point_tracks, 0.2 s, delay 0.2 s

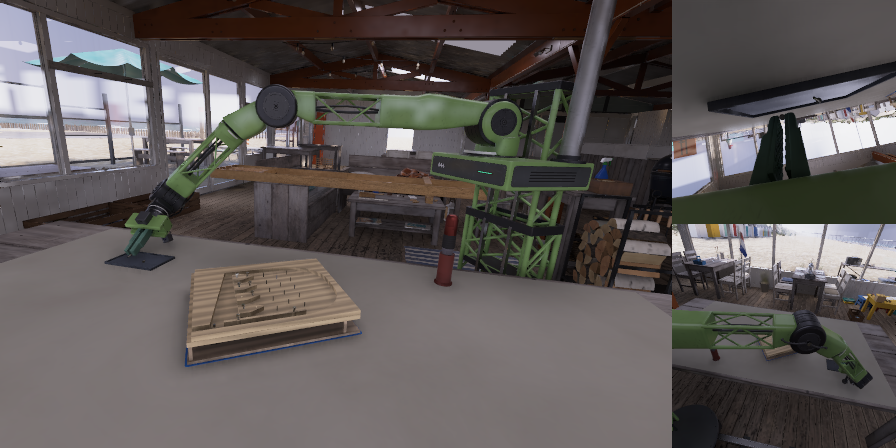R -581 86 930, -13 73 -67, 99 9 -10, 6. Base. Camera 379, 5 -96 -26
0: (149.5, 222.5, 1.010)
1: (123.6, 253.3, 0.932)
2: (132.2, 254.2, 0.929)
base: (0.000, 0.000, 0.000)

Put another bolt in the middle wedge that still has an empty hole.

0: (150.2, 211.1, 0.987)
1: (126.5, 242.5, 0.909)
2: (133.8, 243.7, 0.910)
